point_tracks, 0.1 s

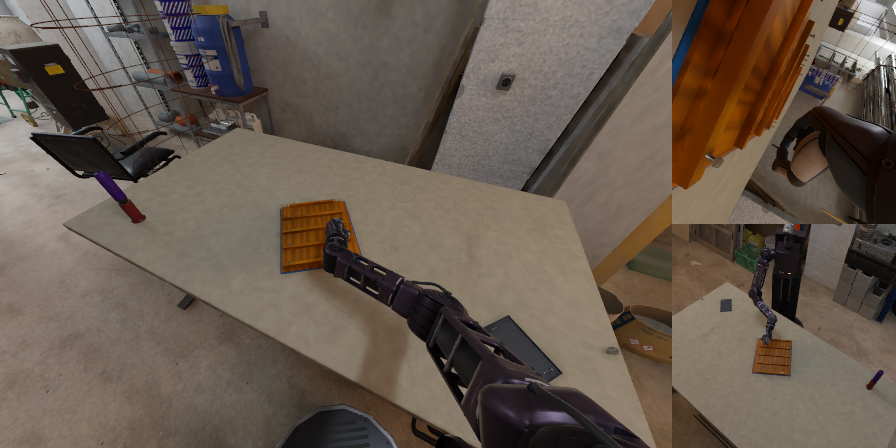R 33 16 772, 63 -22 75, -74 -46 49, 0, tips 16 34 90, 16 45 91, 6 37 56, -8 35 49, -18 34 45. Base. Head -5 45. Camera 631, 0 -70 -71
0: (320.7, 237.3, 0.683)
1: (347.0, 229.2, 0.768)
2: (342.4, 226.5, 0.777)
3: (0.016, 0.034, 0.090)
4: (0.016, 0.045, 0.091)
5: (0.006, 0.037, 0.056)
6: (-0.008, 0.035, 0.049)
7: (-0.018, 0.034, 0.045)
base: (0.000, 0.000, 0.000)
head: (-0.091, 0.794)

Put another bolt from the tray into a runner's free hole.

0: (320.6, 237.8, 0.684)
1: (346.9, 229.6, 0.769)
2: (342.4, 226.8, 0.778)
3: (0.016, 0.036, 0.088)
4: (0.017, 0.043, 0.090)
5: (0.006, 0.037, 0.057)
